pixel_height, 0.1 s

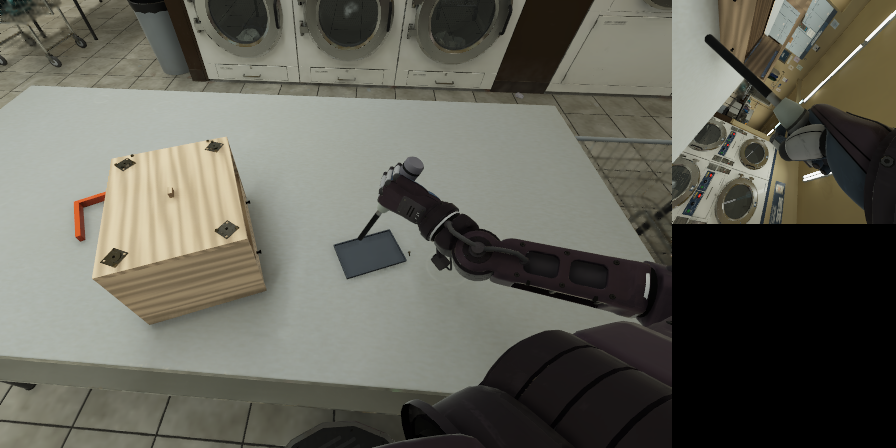R 100 385 419, 1 10 99, -98 -21 3, 0, tips 30 53 86, 17 30 59, 4 29 59, -7 25 55, -18 24 53. Base. Head -26 51. Camera 634, 0 78 62, 100 0 0

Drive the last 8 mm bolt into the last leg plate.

R409180224494528488500t499502499i501509487m500509491r499510491l500509486 B500500500 E501500
